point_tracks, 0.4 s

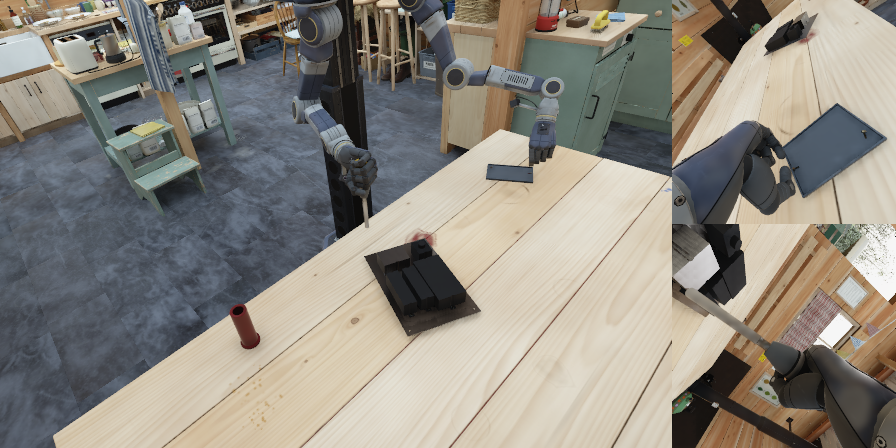R 43 -82 958, -31 64 -71, 94 11 -31, 0, tips 36 63 103, 20 35 71, 6 34 70, -9 31 64, -22 32 59. L 656 -203 1349, 11 77 63, 40 -61 68, 4, tips 17 -34 106, 18 -60 108, 7 -44 74, -10 -40 66, -21 -39 60. Base. Camera 1562, -12 -77 -62
0: (365.6, 161.6, 1.043)
1: (348.9, 188.0, 0.961)
2: (357.0, 188.7, 0.955)
3: (0.036, 0.063, 0.103)
4: (0.020, 0.035, 0.071)
5: (0.006, 0.034, 0.070)
6: (-0.009, 0.031, 0.064)
7: (-0.022, 0.032, 0.059)
10: (537.7, 129.7, 1.274)
11: (530.8, 160.8, 1.358)
12: (530.3, 164.3, 1.341)
13: (0.017, -0.034, 0.106)
14: (0.018, -0.060, 0.108)
15: (0.007, -0.044, 0.074)
16: (-0.010, -0.040, 0.066)
17: (-0.021, -0.039, 0.060)
base: (0.000, 0.000, 0.000)

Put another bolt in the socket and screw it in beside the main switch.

0: (365.6, 161.3, 1.042)
1: (348.9, 187.9, 0.961)
2: (357.0, 188.6, 0.954)
3: (0.034, 0.066, 0.102)
4: (0.021, 0.044, 0.057)
5: (0.005, 0.044, 0.059)
6: (-0.010, 0.040, 0.050)
7: (-0.020, 0.041, 0.051)
10: (535.6, 140.5, 1.297)
11: (529.2, 170.5, 1.379)
12: (528.2, 174.0, 1.364)
13: (0.017, -0.033, 0.106)
